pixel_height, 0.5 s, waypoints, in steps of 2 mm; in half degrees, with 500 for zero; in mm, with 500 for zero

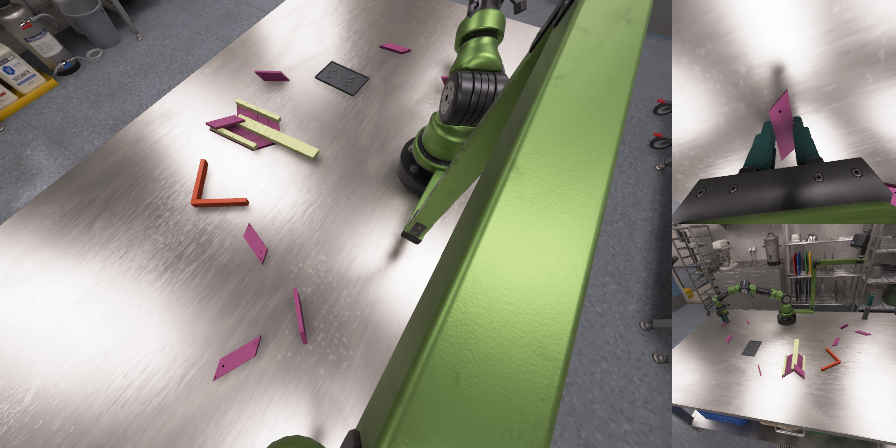R 462 506 893, 0 100 0, -66 0 -75, 27. Camera 1282, 0 92 40, 100 0 0

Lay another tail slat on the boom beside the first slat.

R471035399500498500492
